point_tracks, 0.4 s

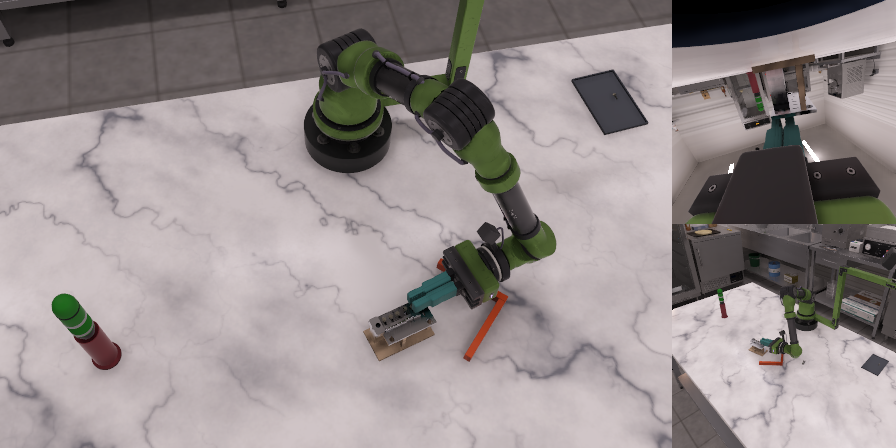R 130 122 1107, -89 42 -15, 44 77 -45, 6. Camera 1096, 0 -50 -86
0: (481.1, 266.8, 1.124)
1: (412.3, 292.5, 1.113)
2: (420.3, 305.9, 1.101)

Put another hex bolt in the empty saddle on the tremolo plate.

0: (481.1, 266.8, 1.124)
1: (410.0, 288.7, 1.116)
2: (422.7, 309.8, 1.097)
